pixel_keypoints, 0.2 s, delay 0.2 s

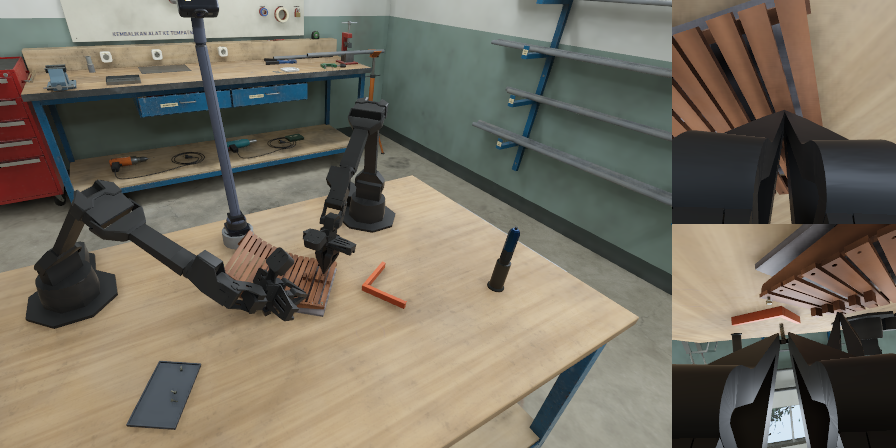R -81 173 942, 67 13 73, -60 -49 63, 6. L -33 132 1087, -16 93 33, 88 29 -38, 0. Camera 751, 4 -84 -54

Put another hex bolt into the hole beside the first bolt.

R438607529477604528474597522 L494510500491569500484566500
